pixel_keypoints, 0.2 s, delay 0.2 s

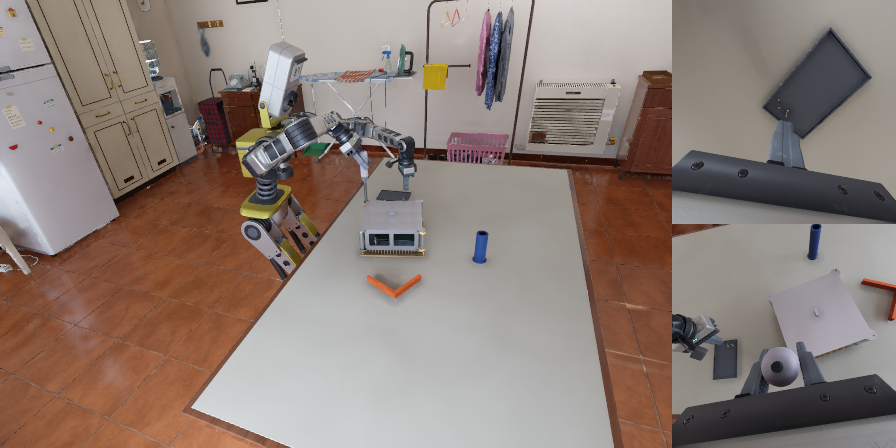R 119 -235 1511, 63 73 25, -29 52 -80, 35. L 324 -169 1789, 9 85 52, -11 -51 85, 0. Base. Camera 873, -9 -85 -52

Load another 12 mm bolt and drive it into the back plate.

R510374501530408496529413507 L569408500 B500500500
